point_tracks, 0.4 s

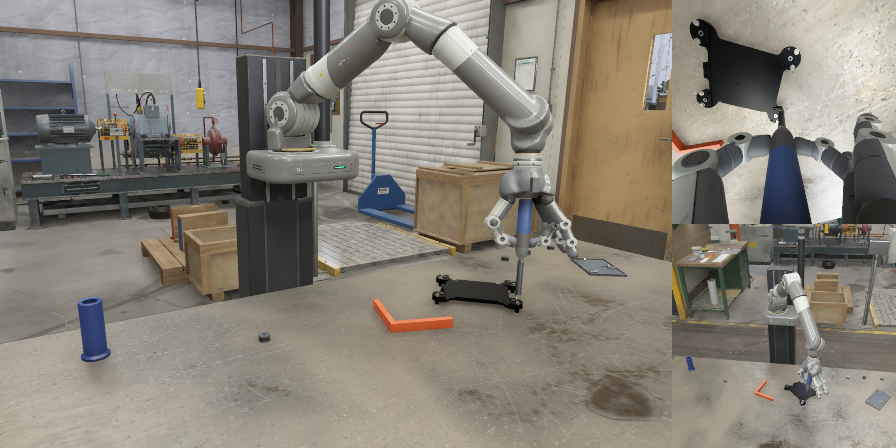R 415 49 1086, -2 100 8, 100 2 -7, 22, tips 0 -26 157, 30 103 174, 0 20 159, -30 95 176. Base. Camera 426, 0 -98 -22
0: (524.7, 191.1, 1.076)
1: (512.3, 245.0, 1.087)
2: (531.8, 245.5, 1.085)
3: (0.000, -0.026, 0.157)
4: (0.030, 0.103, 0.174)
5: (0.000, 0.020, 0.159)
6: (-0.030, 0.095, 0.176)
base: (0.000, 0.000, 0.000)

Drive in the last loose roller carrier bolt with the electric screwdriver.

0: (524.0, 193.9, 1.077)
1: (514.8, 247.8, 1.088)
2: (527.7, 248.1, 1.087)
3: (0.000, -0.011, 0.150)
4: (0.030, 0.108, 0.170)
5: (0.000, -0.004, 0.145)
